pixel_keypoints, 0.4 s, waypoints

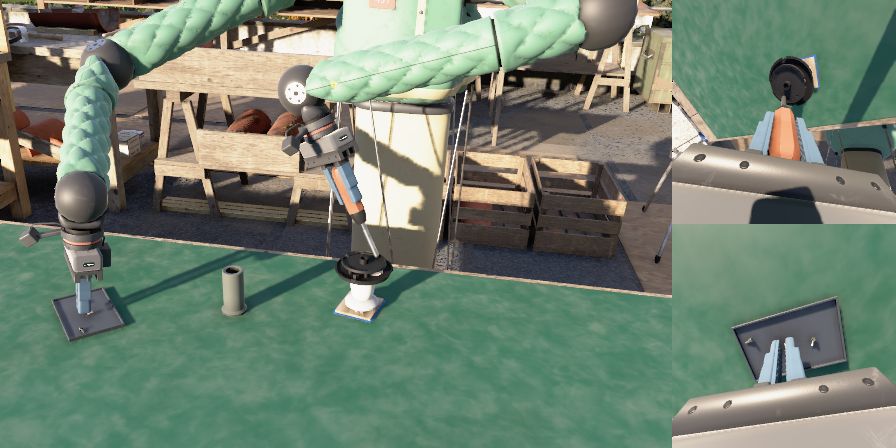R -458 145 1173, -13 92 36, -49 -38 79, 7. L 24 -51 1187, 40 89 21, -56 5 83, 29. Base. Camera 668, 3 -91 -42

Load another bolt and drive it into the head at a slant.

R248528500250624498247612502 L480357498505447487511444507
